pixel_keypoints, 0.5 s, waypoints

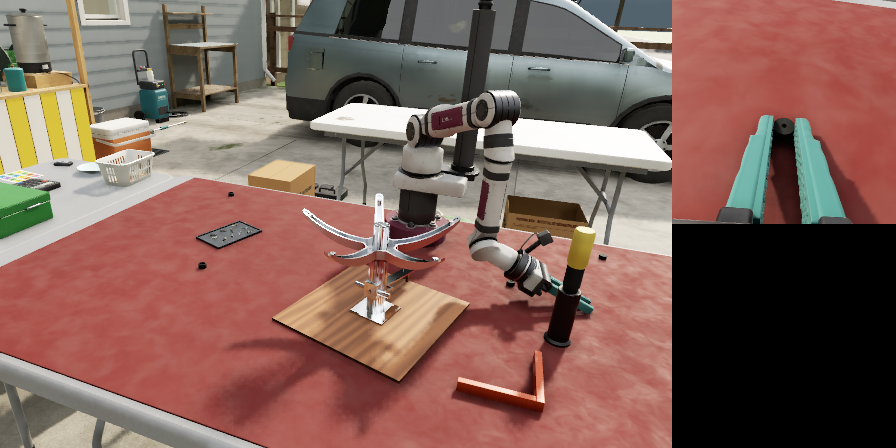R 523 169 1010, 86 51 -4, -27 38 -89, 18. Camera 557, 3 -92 -40

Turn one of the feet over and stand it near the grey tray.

R694544499741582501743594509
